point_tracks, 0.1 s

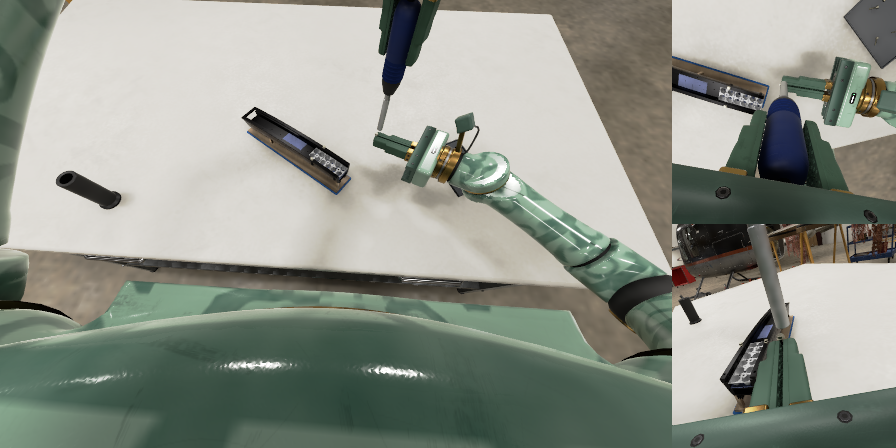R 92 -174 466, -87 -42 24, 48 -81 32, 2. L 88 -244 310, 0 36 93, 83 52 -20, 32. Base. Camera 486, 0 -36 -93
0: (435.9, 160.1, 0.437)
1: (377.1, 143.2, 0.463)
2: (381.5, 136.0, 0.470)
10: (434.7, -102.0, 0.198)
11: (415.7, 53.8, 0.304)
12: (382.0, 40.0, 0.315)
base: (0.000, 0.000, 0.000)

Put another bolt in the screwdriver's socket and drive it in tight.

0: (435.8, 160.1, 0.437)
1: (377.1, 143.0, 0.463)
2: (381.2, 136.3, 0.470)
10: (434.2, -103.3, 0.197)
11: (404.8, 48.9, 0.307)
12: (391.7, 43.5, 0.311)
